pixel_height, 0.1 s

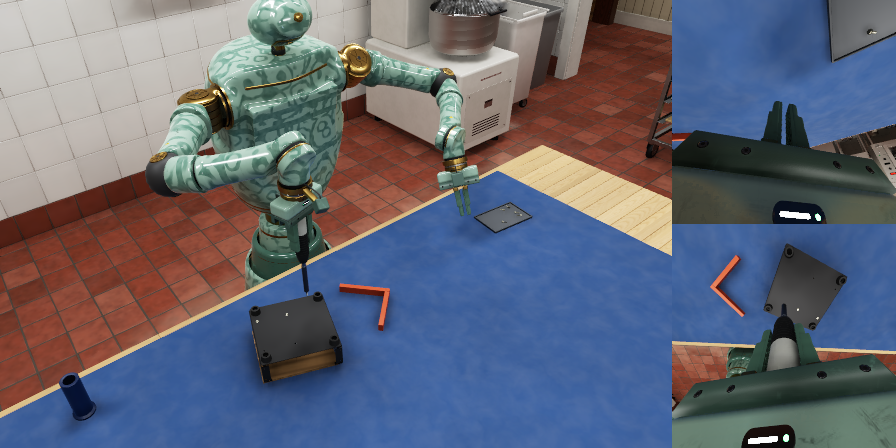R -108 722 942, 0 100 0, -61 1 -79, 30. L 324 916 1307, 19 86 -47, 96 -26 -11, 7. Base. Camera 1008, -3 59 81, 100 5 0

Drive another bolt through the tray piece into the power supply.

R285251285499516501470 L473208088508461524501
